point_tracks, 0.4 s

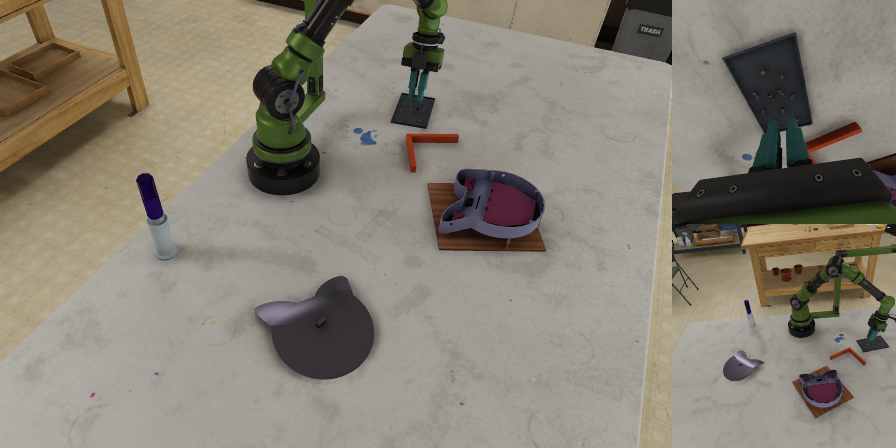R 209 -338 1408, -10 84 53, 93 27 -26, 13. Camera 811, 1 -71 -70
0: (423.6, 47.0, 1.345)
1: (409.1, 92.3, 1.413)
2: (421.1, 94.9, 1.404)

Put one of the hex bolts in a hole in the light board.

0: (423.4, 48.5, 1.347)
1: (409.0, 93.6, 1.415)
2: (421.0, 96.2, 1.406)
